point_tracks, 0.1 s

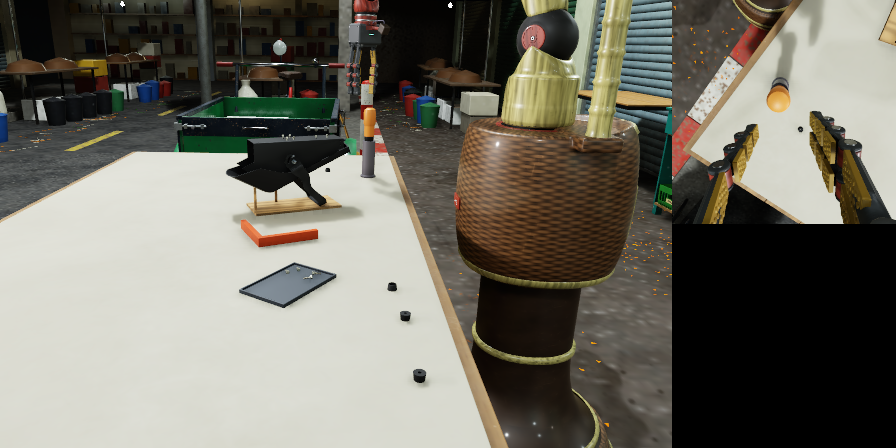R 82 -410 1654, -2 95 31, -75 19 -63, 62. Base. Camera 400, 1 -95 -31
0: (363.8, 44.4, 1.617)
1: (372.0, 86.0, 1.680)
2: (352.3, 86.9, 1.629)
base: (0.000, 0.000, 0.000)

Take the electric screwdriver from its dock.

0: (368.3, 45.8, 1.617)
1: (378.8, 87.5, 1.672)
2: (355.0, 88.1, 1.637)
